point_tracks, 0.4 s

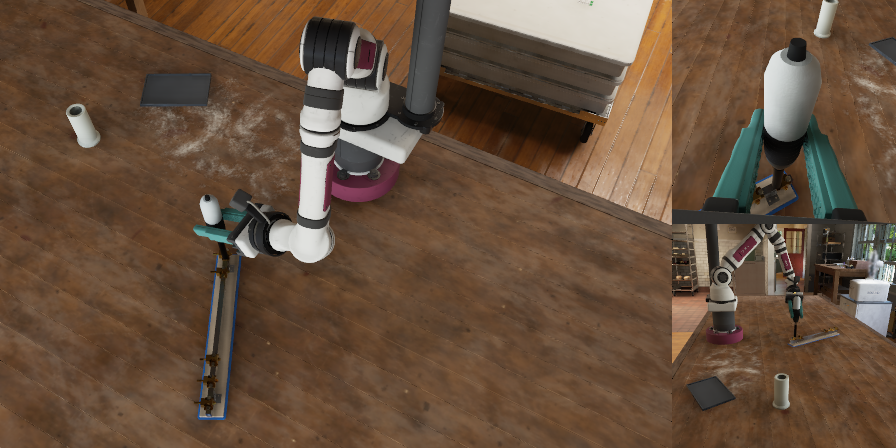R -216 -4 1137, -75 -12 65, 51 -72 46, 30. Camera 1848, -1 -55 -84
0: (254.8, 229.4, 1.058)
1: (198.8, 231.4, 1.125)
2: (216.3, 210.3, 1.148)

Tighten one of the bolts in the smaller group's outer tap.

0: (255.5, 229.1, 1.060)
1: (204.5, 224.8, 1.134)
2: (211.5, 216.4, 1.143)
